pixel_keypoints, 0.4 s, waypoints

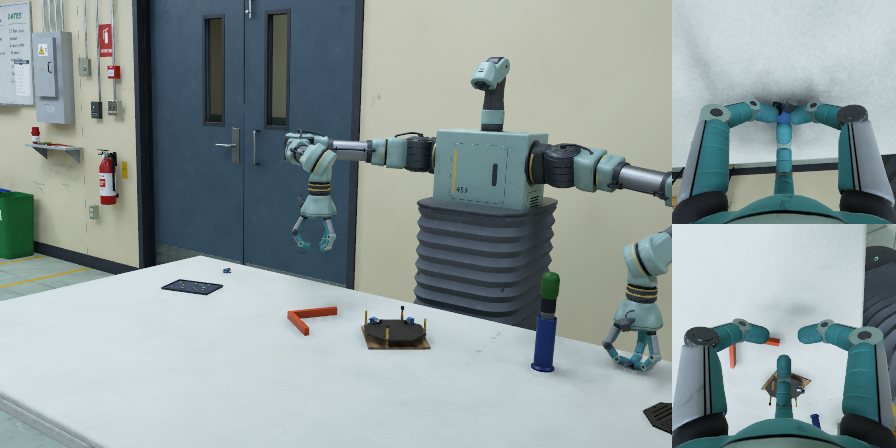R -48 67 1753, -3 98 19, 100 1 9, 36, tips 0 -26 132, 22 12 133, -22 13 133. L 637 305 1394, -3 98 18, -98 -7 19, 10, tips 0 14 132, 14 -7 133, -7 -4 131. Base. Camera 538, 3 -98 -18

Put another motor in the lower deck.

R482470500472535500490536500t500500500i500500500m500500500 L797607500785686499795688500t500494496i488511489m503497500
